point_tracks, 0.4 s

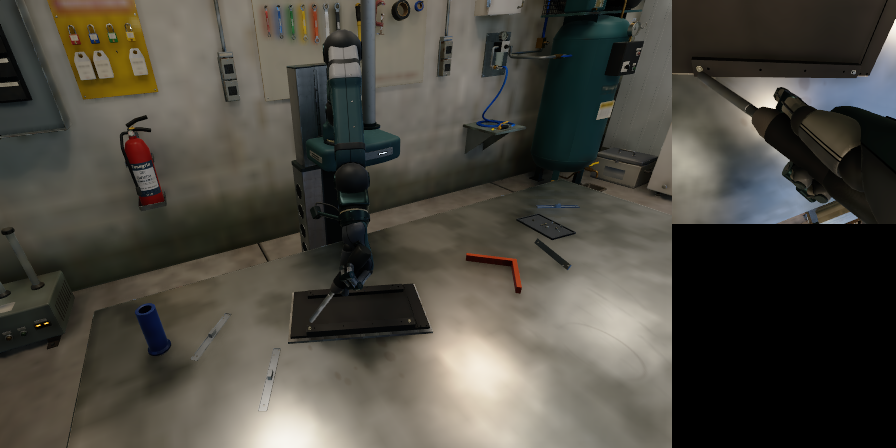R 11 129 695, -39 67 -63, 60 71 37, 0, tips 67 96 77, 22 33 74, 5 34 71. Base. Camera 600, -5 -88 -47
0: (362.1, 245.8, 0.770)
1: (337.4, 286.6, 0.691)
2: (343.7, 293.2, 0.698)
3: (0.067, 0.096, 0.077)
4: (0.022, 0.033, 0.074)
5: (0.005, 0.034, 0.071)
base: (0.000, 0.000, 0.000)

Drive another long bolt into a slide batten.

0: (363.2, 238.6, 0.763)
1: (338.5, 279.3, 0.684)
2: (344.8, 286.0, 0.692)
3: (0.064, 0.096, 0.079)
4: (0.021, 0.035, 0.065)
5: (0.005, 0.037, 0.061)
